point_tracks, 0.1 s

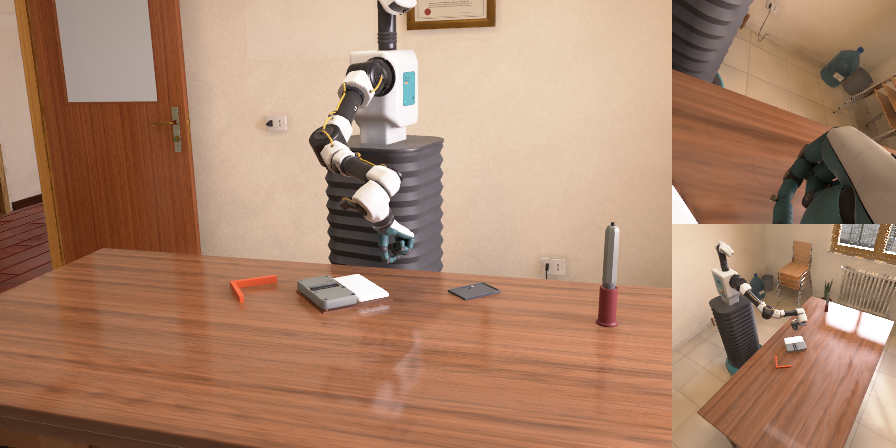R 151 105 1891, 3 97 25, 69 -21 70, 0, tips 18 39 106, 19 52 108, 7 44 66, -10 42 58, -21 41 53. Base. Camera 653, -4 -97 -25
0: (391.4, 218.9, 1.861)
1: (389.6, 263.5, 1.884)
2: (394.4, 261.7, 1.898)
3: (0.018, 0.039, 0.106)
4: (0.019, 0.052, 0.108)
5: (0.007, 0.044, 0.066)
6: (-0.010, 0.042, 0.058)
7: (-0.021, 0.041, 0.053)
base: (0.000, 0.000, 0.000)

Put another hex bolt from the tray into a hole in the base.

0: (391.6, 218.4, 1.862)
1: (389.8, 263.0, 1.885)
2: (394.6, 261.1, 1.899)
3: (0.019, 0.043, 0.105)
4: (0.020, 0.048, 0.106)
5: (0.007, 0.044, 0.065)
base: (0.000, -0.008, 0.000)
